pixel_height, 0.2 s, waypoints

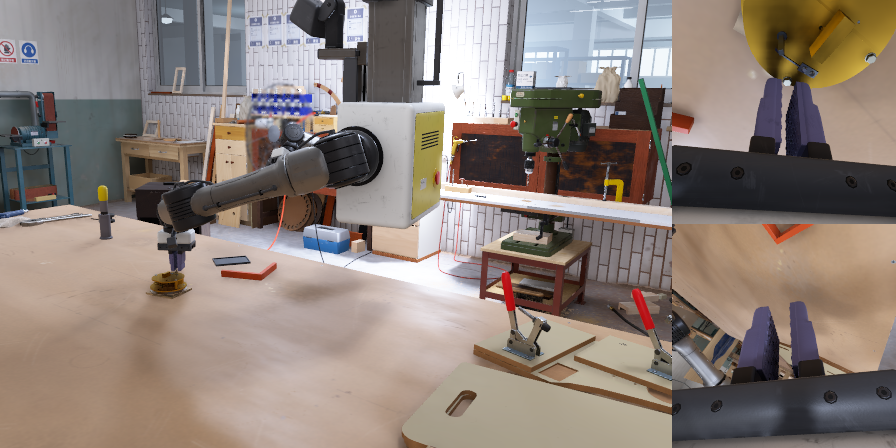R -178 292 1918, -17 80 -57, 62 54 57, 14. L -449 493 1622, 0 100 0, -100 0 4, 8. Base. Camera 557, 0 22 98, 100 -1 0

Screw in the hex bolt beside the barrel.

R280181265500500500500 L172265062500403500501 B500500500
